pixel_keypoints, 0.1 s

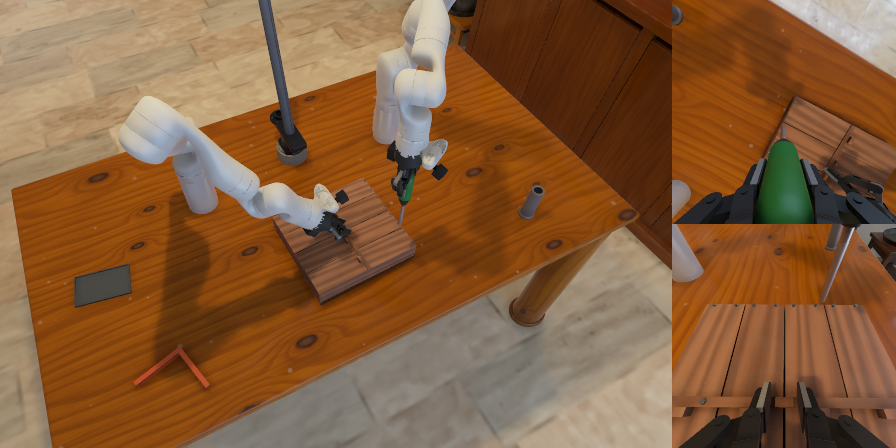R 16 4 1366, 55 18 81, 50 71 -50, 28. L 179 -101 1254, 2 58 82, -55 69 -48, 36. Camera 1966, 1 -58 -82

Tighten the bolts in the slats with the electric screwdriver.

R480488500 L577400494570452502573444488
